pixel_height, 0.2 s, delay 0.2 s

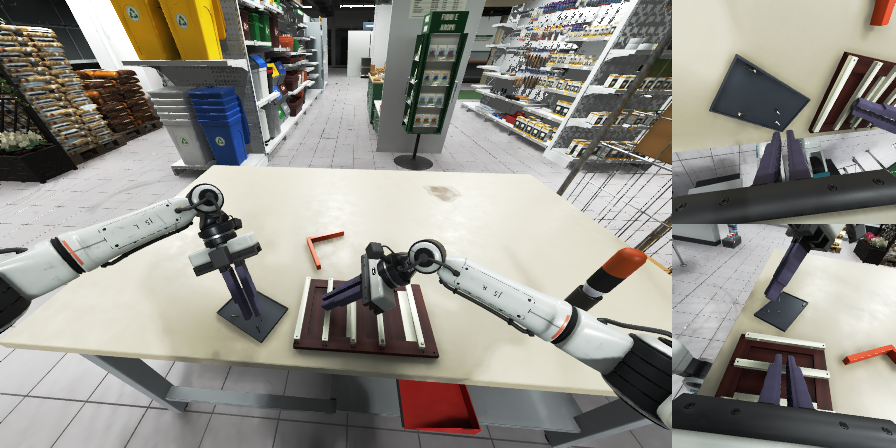R -19 482 314, -75 66 5, 6 0 100, 9. L -186 460 276, 33 82 -46, 94 -22 27, 11. Base. Head 4 38. Camera 520, 0 61 79, 100 0 0

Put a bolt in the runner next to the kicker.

R327301035500500499501 L251313058483472511500 B500500500
